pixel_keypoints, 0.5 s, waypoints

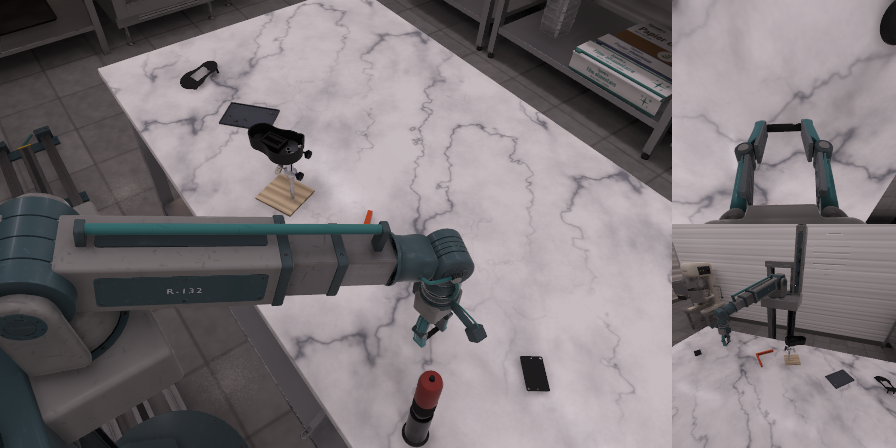R 180 203 1034, 2 66 75, -79 47 -40, 42. Base. Camera 972, 0 -65 -76

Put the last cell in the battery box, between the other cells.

R532467537544524527517532544 B500500500
